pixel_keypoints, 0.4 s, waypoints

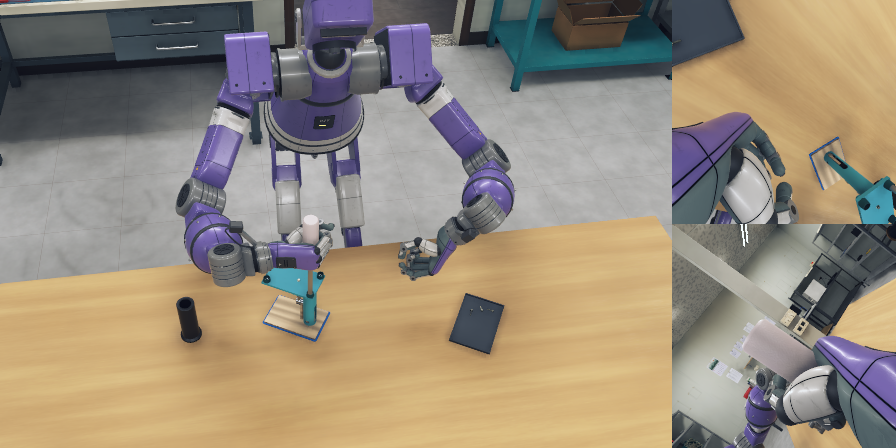R -14 4 1465, 62 -58 54, 79 44 -43, 0, tips 35 63 103, 20 37 69, 6 36 69, -9 32 63. L 136 80 1597, -99 4 17, -12 -84 -53, 2, tips 17 -35 106, 18 -60 107, 7 -44 74, -10 -40 66. Base. Camera 1362, 3 -69 -72

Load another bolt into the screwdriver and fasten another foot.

R453548493488492493496499493t499502499i502510488m500510488r499509492 L627556494574554507575560507t500500500i500500500m500500500r500500499 B500500500
